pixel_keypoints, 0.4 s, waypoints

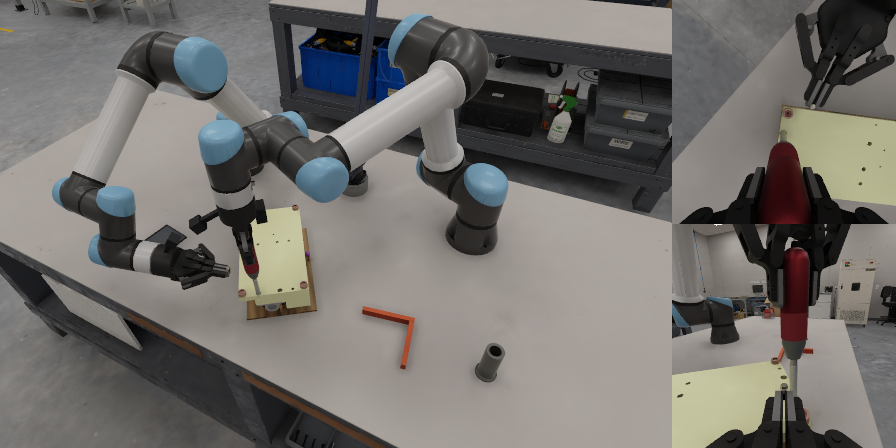R -277 110 991, 98 18 0, -13 70 -70, 2. L -192 55 904, 2 72 70, -27 -67 69, 33. Camera 911, -2 -72 -69

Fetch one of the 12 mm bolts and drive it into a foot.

R334554500384564497382571502 L401477504411528500413549507
